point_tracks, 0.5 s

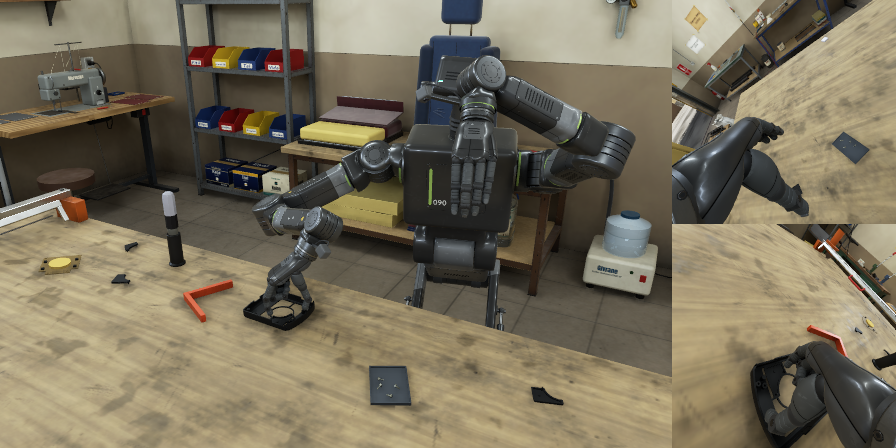R -117 202 1339, 6 94 32, -98 12 -16, 46, tips 15 5 122, 15 89 124, 6 43 73, -10 40 65, -21 39 58. L 229 -49 1019, 2 92 39, 27 -38 88, 96, tips 15 12 123, 21 -106 124, 4 -106 125, -13 -107 122, -28 -104 102. Base. Camera 734, -2 -92 -39
0: (281.8, 261.3, 1.300)
1: (300.1, 305.4, 1.344)
2: (272.6, 309.3, 1.334)
3: (0.015, 0.005, 0.122)
4: (0.015, 0.089, 0.124)
5: (0.006, 0.043, 0.073)
6: (-0.010, 0.040, 0.065)
7: (-0.021, 0.039, 0.058)
10: (464.8, 131.4, 0.972)
11: (462.4, 185.9, 1.070)
12: (457.7, 207.4, 0.967)
13: (0.015, 0.012, 0.123)
14: (0.021, -0.106, 0.124)
15: (0.004, -0.106, 0.125)
16: (-0.013, -0.107, 0.122)
17: (-0.028, -0.104, 0.102)
base: (0.000, 0.000, 0.000)

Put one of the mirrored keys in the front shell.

0: (288.7, 262.0, 1.279)
1: (312.3, 302.4, 1.333)
2: (283.6, 309.5, 1.324)
3: (0.015, 0.002, 0.125)
4: (0.015, 0.091, 0.125)
6: (-0.010, 0.040, 0.066)
7: (-0.021, 0.039, 0.059)
10: (464.9, 131.5, 0.972)
11: (462.4, 186.0, 1.070)
12: (457.7, 207.5, 0.967)
